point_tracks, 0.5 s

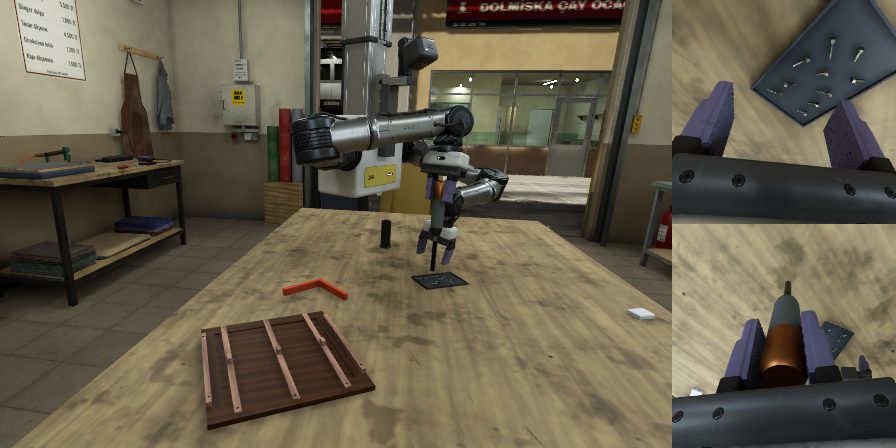R 246 -67 919, -16 98 9, -77 -18 61, 30. L 309 98 1225, -17 94 29, 73 32 -60, 78. Base. Camera 1235, 2 -97 -25
0: (447.4, 144.7, 0.909)
1: (448.2, 196.5, 0.904)
2: (428.5, 193.7, 0.935)
10: (441.9, 218.2, 1.189)
11: (446.3, 259.7, 1.195)
12: (418.9, 248.2, 1.254)
base: (0.000, 0.000, 0.000)

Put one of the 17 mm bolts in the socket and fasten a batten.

0: (447.5, 144.3, 0.908)
1: (442.3, 195.3, 0.913)
2: (434.4, 194.1, 0.925)
10: (443.8, 226.6, 1.208)
11: (437.2, 267.1, 1.191)
12: (425.3, 256.2, 1.279)
